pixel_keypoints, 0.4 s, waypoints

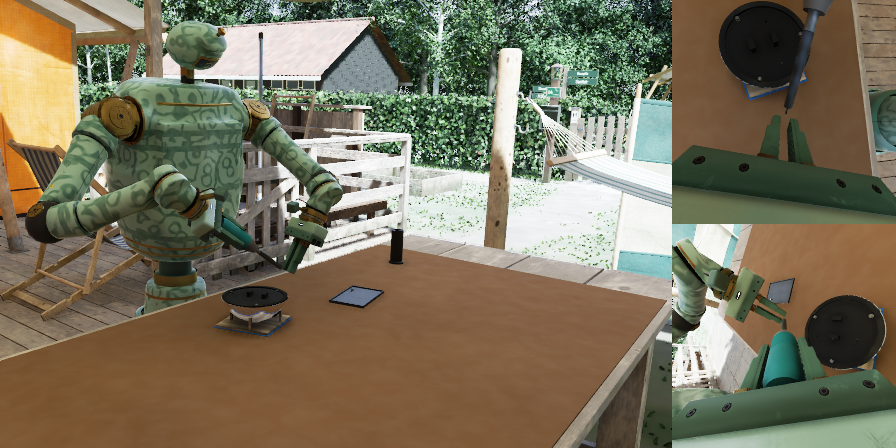R -226 28 1434, 61 51 60, 8 72 -69, 37. L -114 107 1544, -41 91 -12, -61 -18 77, 12. Base. Camera 522, 3 -98 -20

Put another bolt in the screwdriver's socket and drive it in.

R379433503407487494404505494 L479486504457550506463553504
